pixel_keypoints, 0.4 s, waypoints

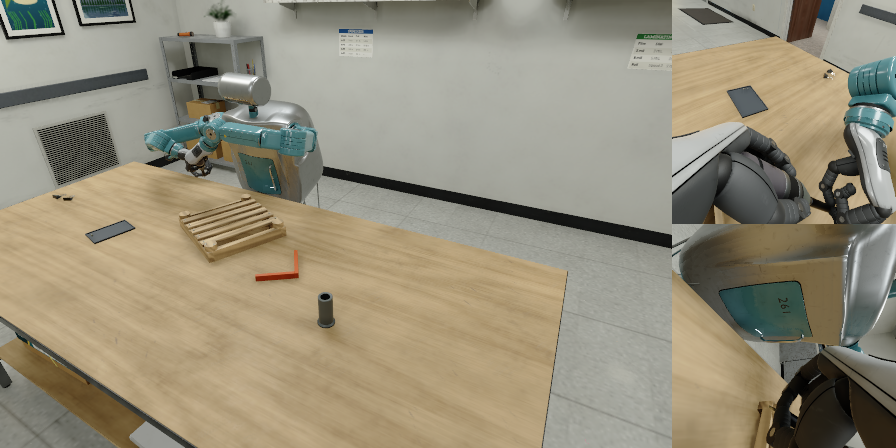R -546 -198 1702, 41 91 1, 88 -39 26, 0, tips 18 39 105, 20 51 109, 7 45 63. L -533 -237 1596, -10 23 97, 81 -55 22, 25, tips 19 -27 124, 24 -65 123, 6 -68 123. Base. Camera 761, -2 -87 -49

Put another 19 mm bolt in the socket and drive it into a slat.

R358389500t501504498i501495497m500500501 L357388499368407497360409500t501468487i498513496m500515494 B500500500
